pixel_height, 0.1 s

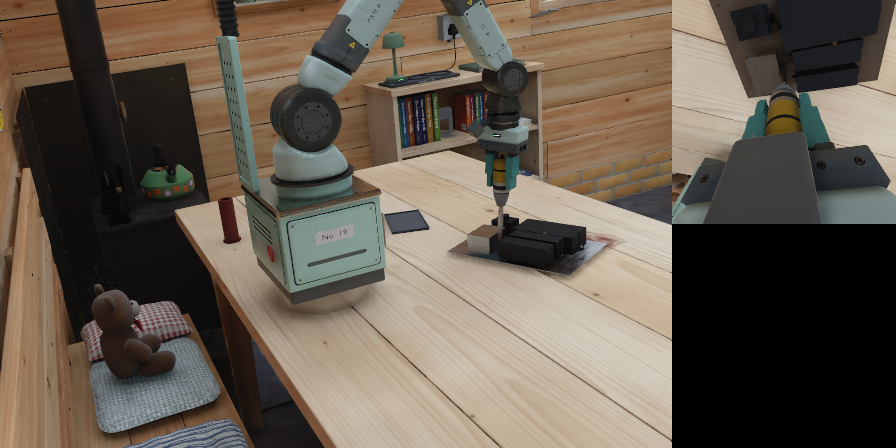R 307 454 1471, -6 100 3, 74 7 -67, 36. Camera 622, -4 33 94, 99 11 0

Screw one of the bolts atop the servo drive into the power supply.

R501181166500500500464
